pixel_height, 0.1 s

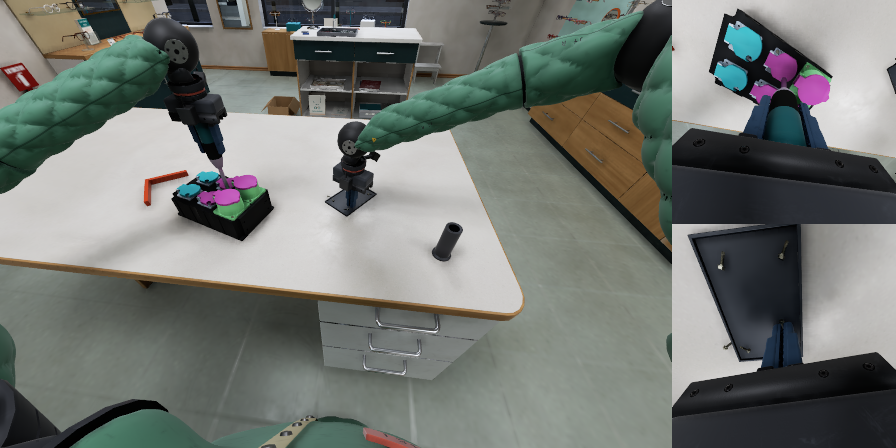R 49 508 587, 1 100 0, 80 0 -60, 2. L -311 311 569, 0 100 1, 99 0 -12, 36. Base. Camera 523, 0 72 70, 100 0 0

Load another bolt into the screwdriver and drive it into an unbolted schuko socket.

R351201016501499501501 L211146212500500500494 B500500500
